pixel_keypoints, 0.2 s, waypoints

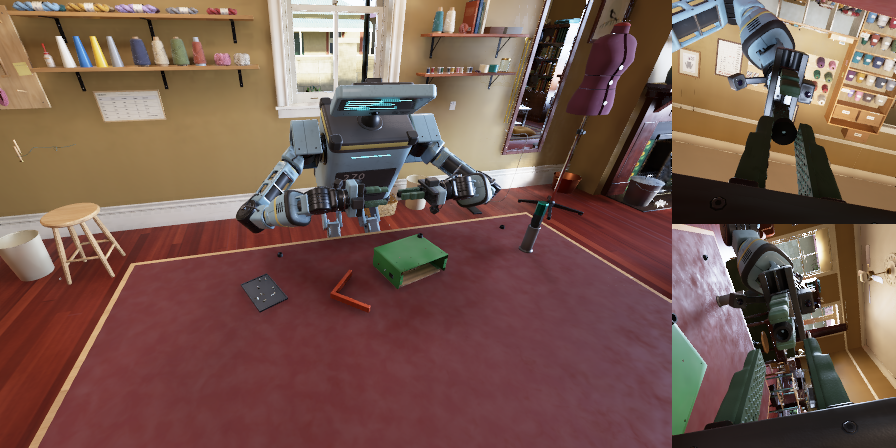R 152 -89 966, 98 -9 18, 1 -86 -51, 34. L 218 -96 981, -98 11 -17, 20 50 -84, 20. Base. Camera 688, 0 -86 -51

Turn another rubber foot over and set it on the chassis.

R510461500545468500547445500 L596450498564457501560452493 B500500500
